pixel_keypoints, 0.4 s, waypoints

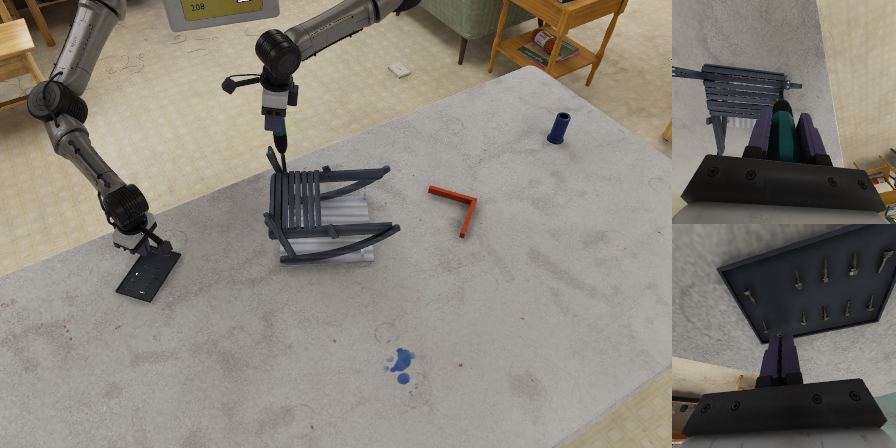R -484 60 1297, -11 60 80, -38 72 -59, 2. L -141 -237 1193, -14 62 77, 0 -78 63, 30. Base. Camera 1064, -2 -64 -77

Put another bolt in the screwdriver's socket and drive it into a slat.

R297457504316493508313508505 L440280502438341495438350510 B501500500
